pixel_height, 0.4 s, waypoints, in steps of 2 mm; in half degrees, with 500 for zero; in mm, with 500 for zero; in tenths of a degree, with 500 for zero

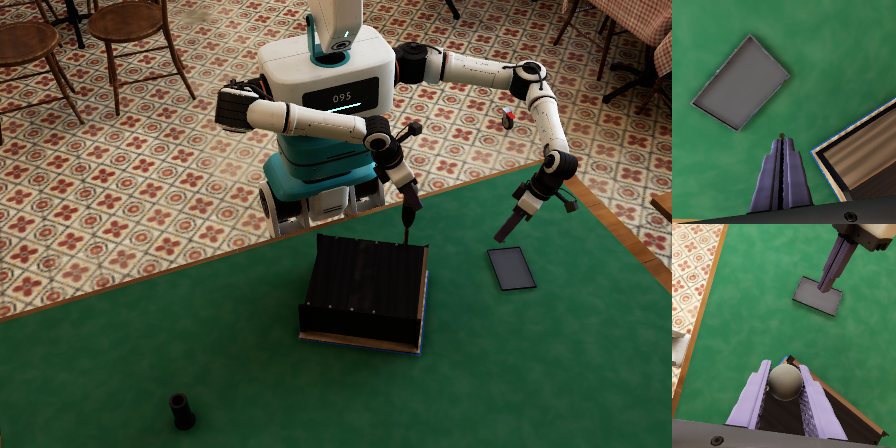R 170 1120 1189, 38 91 15, 37 0 -93, 33. L 409 1264 1200, -41 91 -3, -47 -24 -85, 2. Base. Camera 2160, -1 71 70, 100 2 0

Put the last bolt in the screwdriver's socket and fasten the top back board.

R412201518500500499467 L481236455466557522499 B500500500
